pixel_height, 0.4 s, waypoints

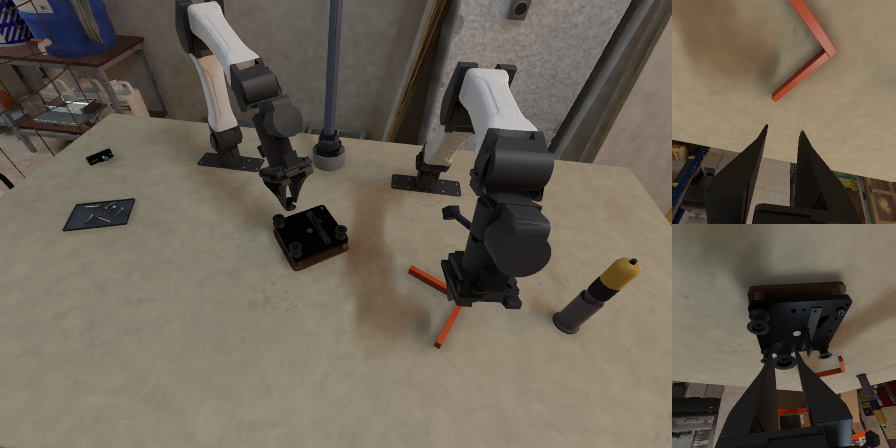R -102 510 556, 29 87 -40, 79 1 62, 26. L 222 489 299, -1 95 -31, 100 -1 -6, 38. Camera 618, 1 73 69, 100 -1 0

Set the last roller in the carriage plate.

R314193095497478498490 L461294129500500500500
